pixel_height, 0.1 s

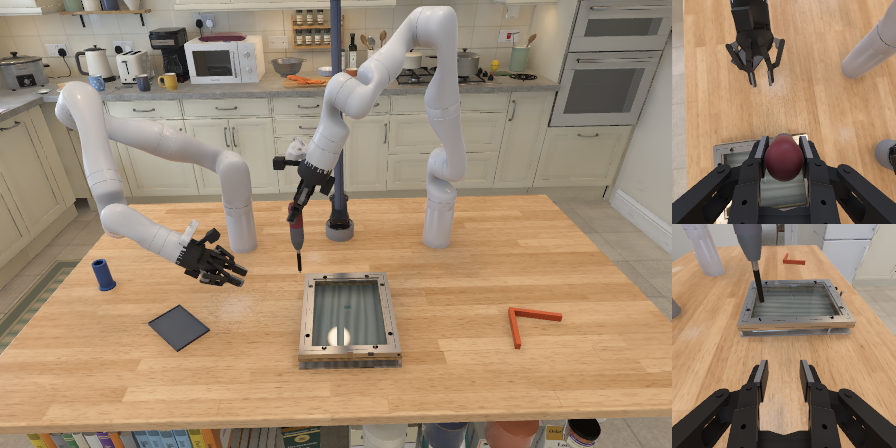R -269 664 849, 85 53 -2, -2 0 -100, 36. L -108 499 891, -43 90 4, 11 1 99, 34. Camera 798, -1 52 86, 100 2 0

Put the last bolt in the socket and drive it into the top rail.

R229267163500500526500 L312208298500505500466
